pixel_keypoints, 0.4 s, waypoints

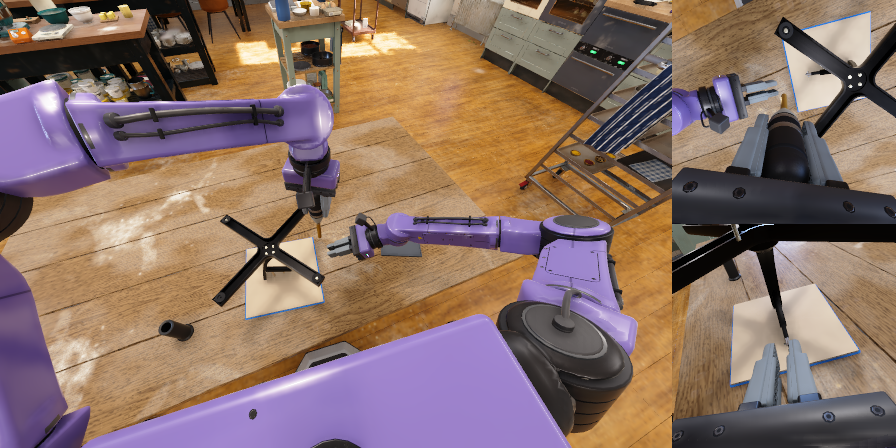R -11 82 691, -89 32 32, -9 -83 56, 13. L -43 -35 493, 0 55 83, -98 -17 12, 34. Base. Camera 747, 0 -56 -83

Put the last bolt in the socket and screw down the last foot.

R532521499496545500495531500 L370471323397527361404533361 B500500500
